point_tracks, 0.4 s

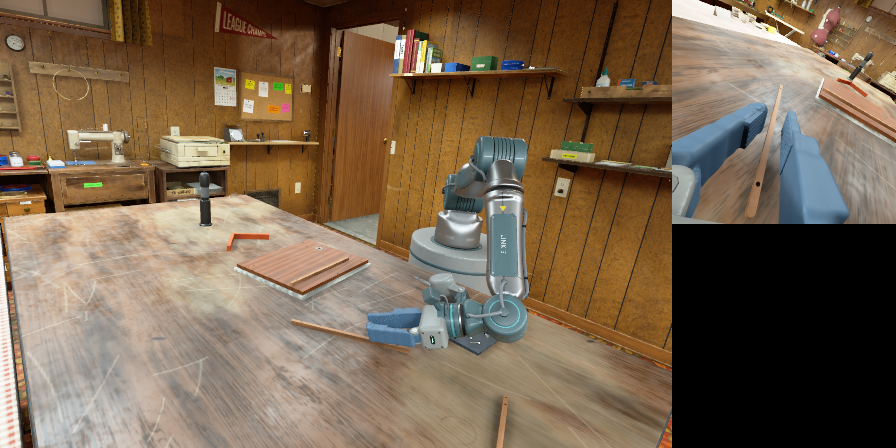R 79 202 781, -91 12 39, 32 -36 88, 22. Base. Camera 1213, 7 -96 -28
0: (432.2, 319.7, 0.735)
1: (370.7, 327.4, 0.762)
2: (375.5, 315.4, 0.800)
base: (0.000, 0.000, 0.000)

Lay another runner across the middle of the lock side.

0: (427.3, 321.4, 0.738)
1: (366.4, 328.1, 0.767)
2: (370.9, 317.2, 0.801)
